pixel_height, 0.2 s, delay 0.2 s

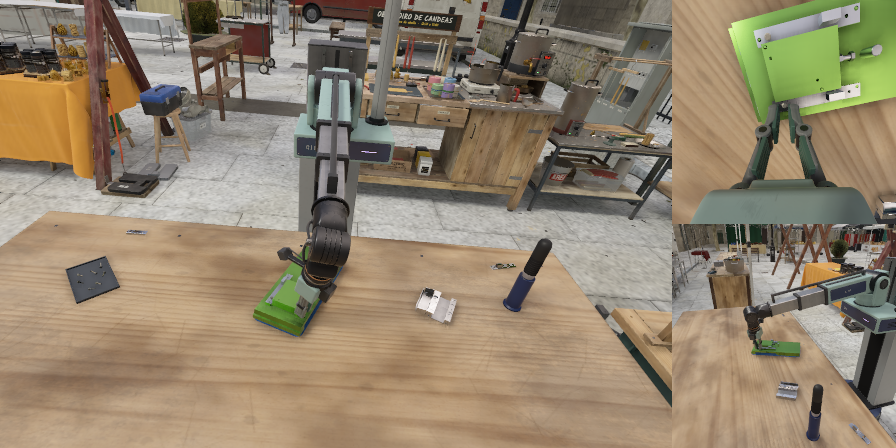R -29 633 550, -21 97 15, 54 -1 84, 11. Base. Camera 686, 4 57 82, 100 -8 0

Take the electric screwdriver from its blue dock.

R306296092498500497500
